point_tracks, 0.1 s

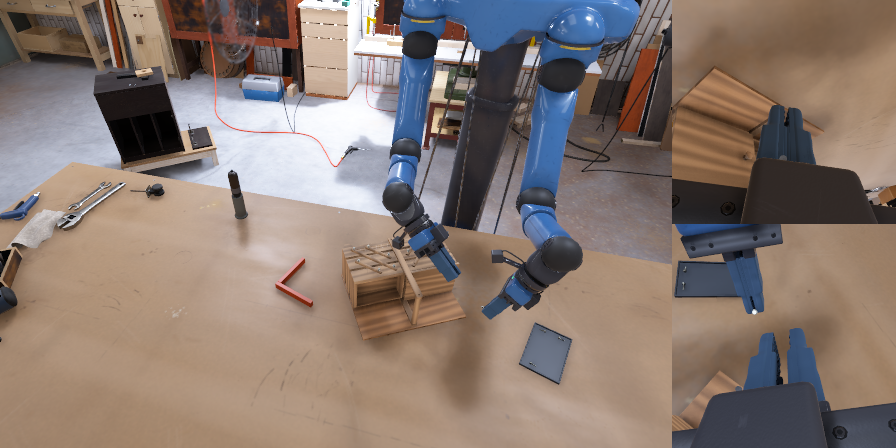R 276 118 959, 56 82 -11, -56 27 -78, 11. L 372 211 974, -43 66 61, -56 33 -76, 2. Base. Camera 948, -1 -75 -67
0: (421.5, 231.0, 0.973)
1: (453.2, 270.0, 0.971)
2: (448.8, 274.9, 0.947)
10: (524.9, 281.6, 0.900)
11: (487.9, 312.4, 0.965)
12: (490.4, 308.0, 0.982)
base: (0.000, 0.000, 0.000)

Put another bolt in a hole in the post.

0: (423.5, 239.1, 0.969)
1: (456.3, 277.9, 0.965)
2: (452.3, 282.7, 0.940)
10: (514.6, 280.1, 0.891)
11: (471.8, 306.3, 0.955)
12: (474.1, 302.6, 0.971)
